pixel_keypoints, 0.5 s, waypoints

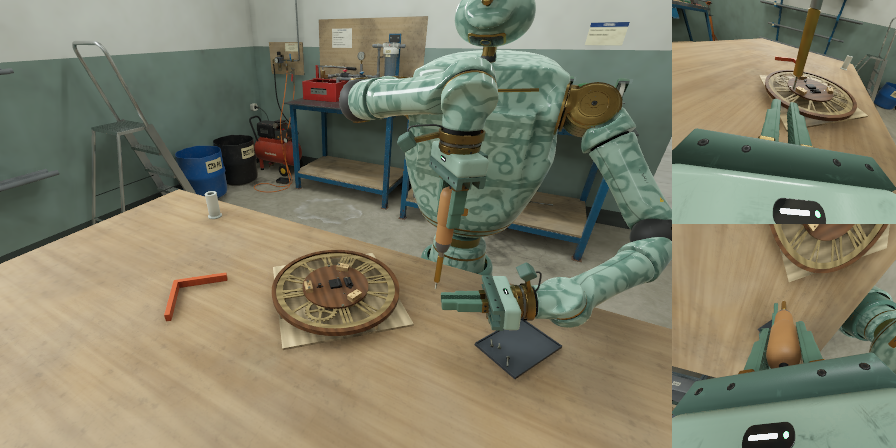R 199 -15 621, 1 87 49, -14 -48 86, 34. L 223 154 701, -98 4 22, 18 -45 88, 12. Base. Camera 578, -1 -87 -49

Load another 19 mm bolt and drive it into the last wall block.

R571385625569480624562465604 L691607458626624486626632482 B500500500
